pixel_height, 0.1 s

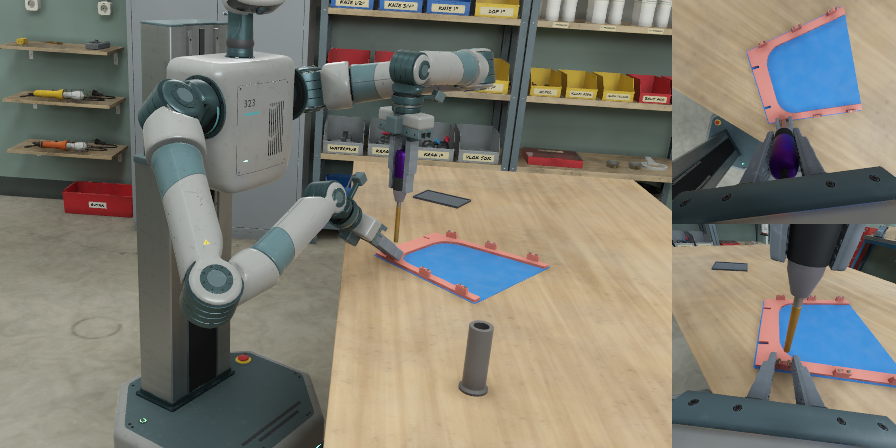R 163 604 1576, 62 61 49, 62 0 -78, 28. L 171 446 1582, 2 100 1, 62 0 -78, 34. Base. Camera 632, 2 33 94, 100 -6 0

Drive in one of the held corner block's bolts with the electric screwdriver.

R390251025500500501472 L400183187500500500466 B500500500
